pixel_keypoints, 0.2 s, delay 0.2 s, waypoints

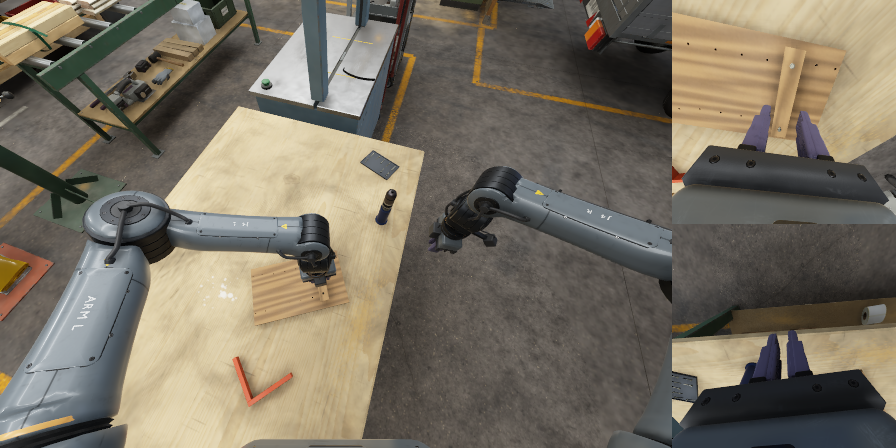R 301 65 685, 1 43 90, -22 88 -42, 14. L -51 165 706, -1 43 90, 97 -20 11, 38. Base. Head 0 64. Camera 788, 0 -44 -90

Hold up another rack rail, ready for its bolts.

R615507500597523500596538500 L480562500492573500474580500 B478518529 E501500
